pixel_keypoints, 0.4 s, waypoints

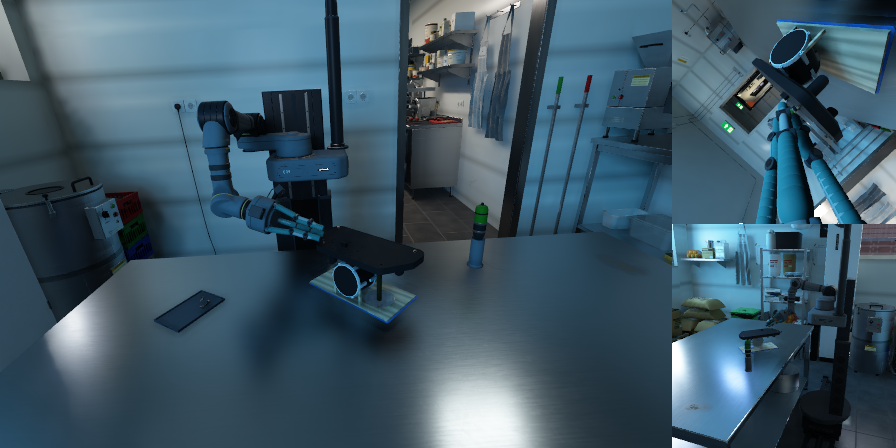R -48 24 880, 93 30 -21, -18 88 44, 18. Base. Camera 512, -5 -93 -37

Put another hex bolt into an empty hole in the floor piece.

R436492475477503474474521474
